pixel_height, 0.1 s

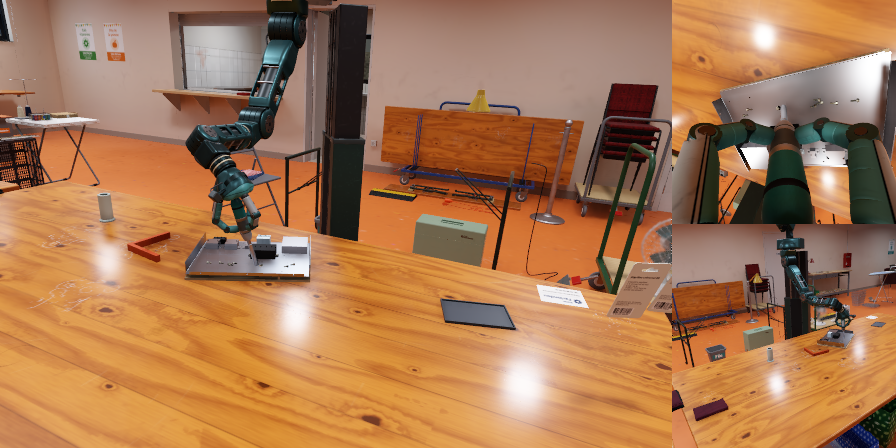R -212 381 993, 25 97 1, -72 18 67, 24, tips 0 -20 136, 19 11 136, -17 10 136. Base. Camera 494, 2 34 94, 100 -5 0

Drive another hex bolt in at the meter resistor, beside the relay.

R245229114500500500485t500515489i486483488m512484488 B500500500
